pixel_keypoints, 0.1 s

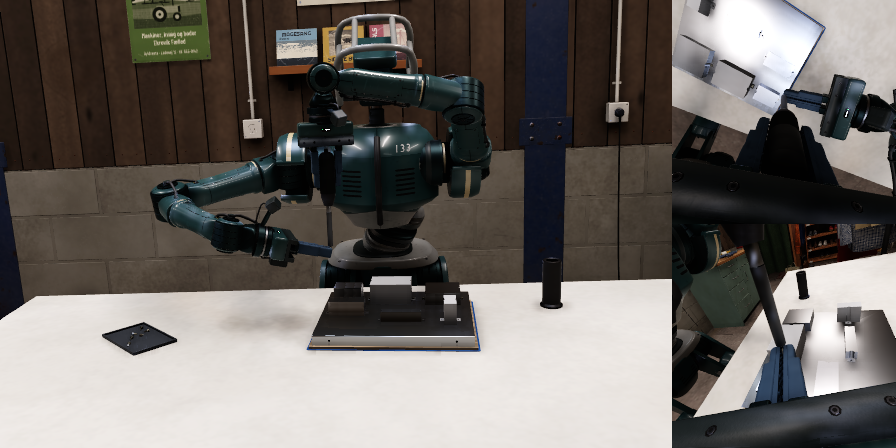R -22 58 1462, 95 17 25, 21 20 -96, 2. L -18 -90 1432, 5 98 21, -99 7 -12, 33. Base. Camera 1279, -5 -98 -21

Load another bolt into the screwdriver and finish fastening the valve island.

R434525500488538498490540502 L488346500482434501499433499 B500500500
